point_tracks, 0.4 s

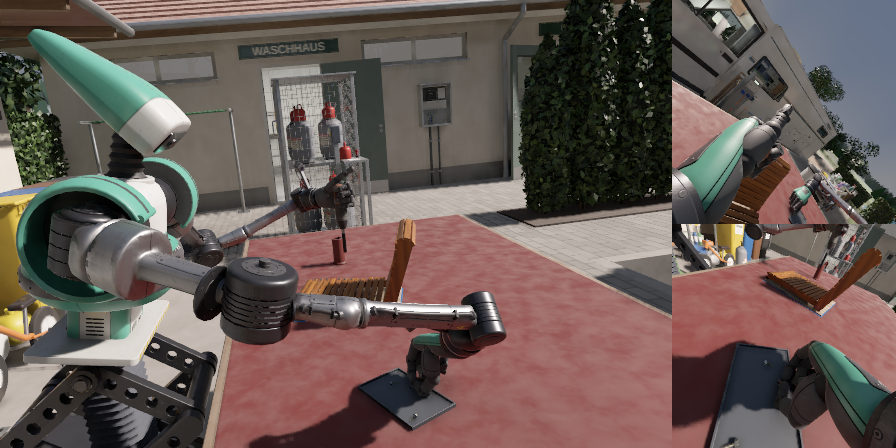R 141 294 819, -23 95 22, -17 -26 95, 0, tips 18 38 105, 19 57 106, 6 43 73, -10 40 65, -21 39 58. L 15 -85 1248, 13 17 -98, -96 27 -8, 0, tips 65 -96 79, 21 -40 74, 5 -41 76, -11 -35 72, -28 -43 75. Base. Camera 481, -9 -97 -22
0: (432.7, 327.8, 0.793)
1: (416.2, 391.7, 0.810)
2: (412.4, 384.9, 0.829)
3: (0.018, 0.038, 0.105)
4: (0.019, 0.057, 0.106)
5: (0.006, 0.043, 0.073)
6: (-0.010, 0.040, 0.065)
7: (-0.021, 0.039, 0.058)
10: (334.8, 187.5, 1.365)
11: (336.9, 192.6, 1.247)
12: (344.0, 190.6, 1.248)
13: (0.065, -0.096, 0.079)
14: (0.021, -0.040, 0.074)
15: (0.005, -0.041, 0.076)
16: (-0.011, -0.035, 0.072)
17: (-0.028, -0.043, 0.075)
base: (0.000, 0.000, 0.000)

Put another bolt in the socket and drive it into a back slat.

0: (433.1, 329.6, 0.793)
1: (416.6, 393.5, 0.810)
2: (412.8, 386.7, 0.829)
3: (0.018, 0.040, 0.105)
4: (0.019, 0.054, 0.106)
5: (0.006, 0.043, 0.068)
6: (-0.010, 0.040, 0.061)
7: (-0.021, 0.039, 0.055)
10: (334.8, 187.1, 1.364)
11: (336.9, 192.4, 1.246)
12: (344.1, 190.4, 1.248)
14: (0.021, -0.041, 0.071)
15: (0.005, -0.041, 0.073)
16: (-0.011, -0.036, 0.069)
17: (-0.029, -0.042, 0.074)
